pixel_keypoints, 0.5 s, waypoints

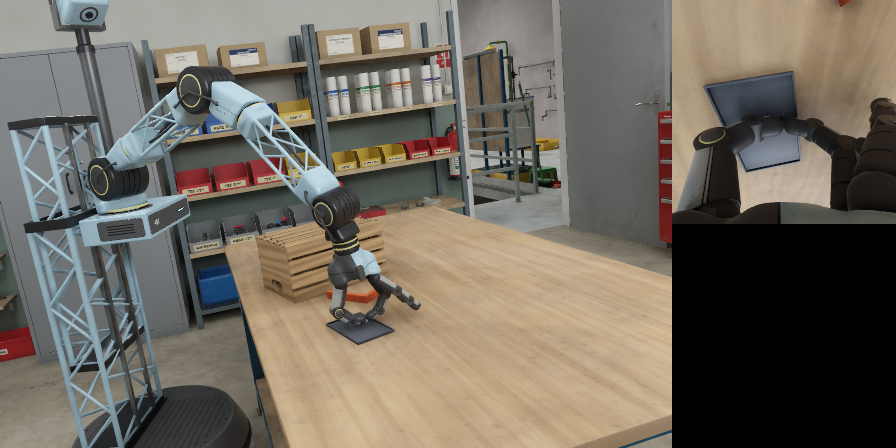R 71 224 1254, 26 94 24, 92 -32 25, 0, tips 0 -13 158, 30 115 165, 0 10 160, -30 116 165. Base. Camera 1250, -13 -97 -20

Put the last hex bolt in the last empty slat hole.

R516525543519599526530596526t500501500i500500499m500498499r500499500 B500500500
